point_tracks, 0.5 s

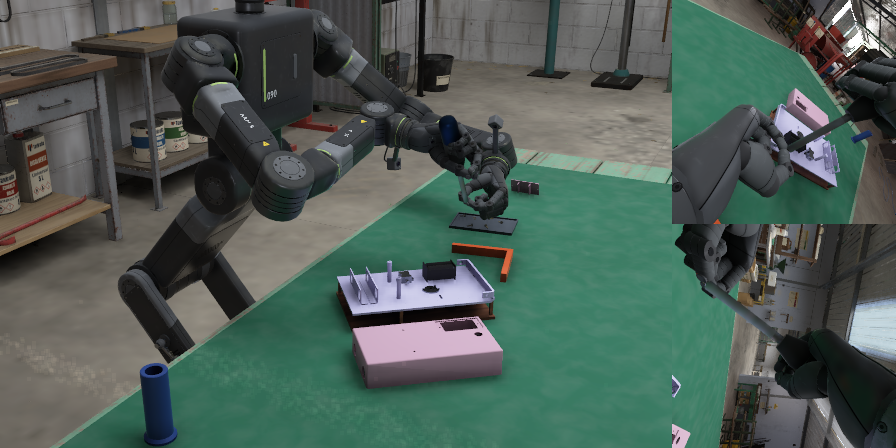R 248 -95 1528, 35 68 -64, 93 -35 14, 0, tips 16 47 123, 23 58 124, 5 52 124, -10 37 75, -23 36 73. L 264 -37 1664, -81 45 -37, -57 -45 69, 0, tips 17 -40 106, 19 -51 107, 7 -45 63, -10 -43 56, -22 -42 51. Base. Camera 719, -1 -93 -37
0: (439.1, 133.3, 1.605)
1: (462.1, 174.1, 1.527)
2: (471.8, 170.4, 1.529)
3: (0.016, 0.047, 0.123)
4: (0.023, 0.058, 0.124)
5: (0.005, 0.052, 0.124)
6: (-0.010, 0.037, 0.075)
7: (-0.023, 0.036, 0.073)
10: (507.0, 179.8, 1.709)
11: (460.7, 202.9, 1.671)
12: (467.3, 207.2, 1.657)
13: (0.017, -0.040, 0.106)
14: (0.019, -0.051, 0.107)
15: (0.007, -0.045, 0.063)
16: (-0.010, -0.043, 0.056)
17: (-0.022, -0.042, 0.051)
base: (0.000, 0.000, 0.000)

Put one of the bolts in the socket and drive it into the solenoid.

0: (439.3, 134.6, 1.609)
1: (461.8, 175.1, 1.530)
2: (471.6, 171.5, 1.532)
3: (0.016, 0.052, 0.121)
4: (0.023, 0.057, 0.124)
5: (0.005, 0.049, 0.123)
6: (-0.010, 0.041, 0.066)
7: (-0.021, 0.039, 0.060)
10: (507.0, 178.3, 1.705)
11: (460.6, 201.4, 1.667)
12: (467.2, 205.7, 1.654)
13: (0.020, -0.053, 0.097)
14: (0.022, -0.040, 0.100)
15: (0.007, -0.044, 0.063)
16: (-0.010, -0.043, 0.057)
17: (-0.021, -0.042, 0.051)
